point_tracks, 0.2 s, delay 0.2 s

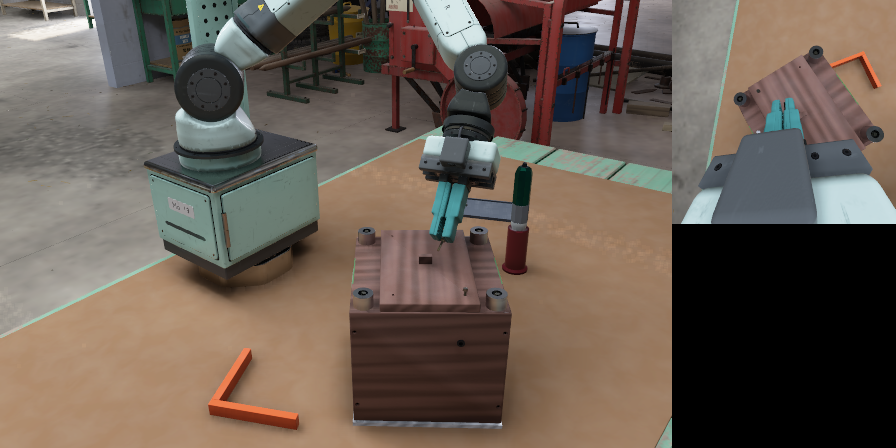R 141 9 818, -27 94 -21, -90 -16 41, 6. Camera 634, -4 -89 -45
0: (463.0, 146.1, 0.843)
1: (452.0, 231.2, 0.812)
2: (432.7, 227.8, 0.823)

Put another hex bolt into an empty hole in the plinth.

0: (433.4, 141.1, 0.764)
1: (429.8, 237.5, 0.783)
2: (414.6, 234.8, 0.791)
